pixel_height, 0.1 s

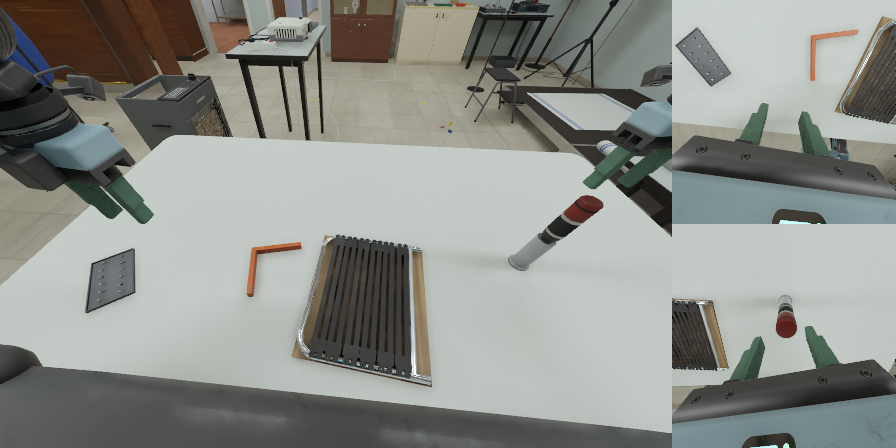R 481 247 311, 0 100 0, 100 0 9, 57. L -304 235 224, 0 100 0, 98 0 -19, 43. Base. Head 5 50. Camera 522, 0 76 65, 100 0 0

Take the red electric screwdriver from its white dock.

R596195238497500500491 L125210287 B500500500
